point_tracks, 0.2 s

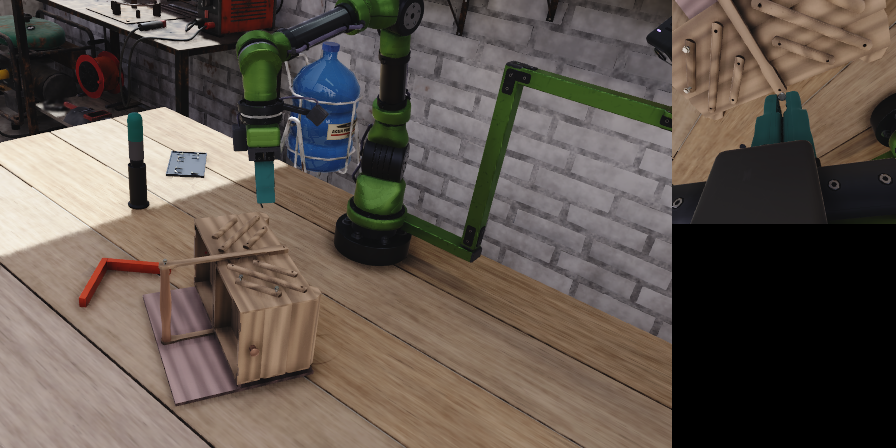R -114 -49 995, 0 90 43, -16 -42 89, 6. Camera 708, 12 -87 -49
0: (260.9, 120.5, 0.944)
1: (265.0, 195.7, 0.984)
2: (264.1, 189.6, 1.007)

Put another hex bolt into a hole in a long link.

0: (275.3, 131.5, 0.931)
1: (274.4, 206.6, 0.973)
2: (271.7, 201.6, 0.990)
